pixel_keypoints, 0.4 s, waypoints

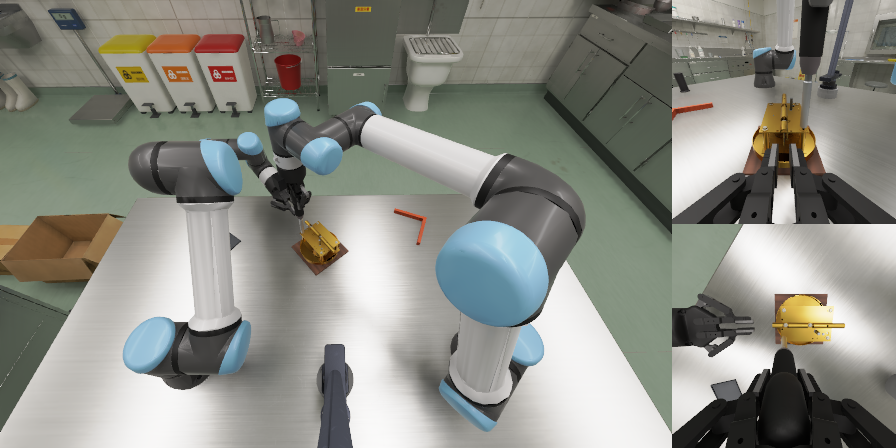R -117 -74 791, 0 59 81, 64 62 -45, 35. L -150 -56 971, 62 74 -27, -77 51 -38, 12. Camera 856, 0 -60 -80

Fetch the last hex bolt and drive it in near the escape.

R455419506456457503465470509
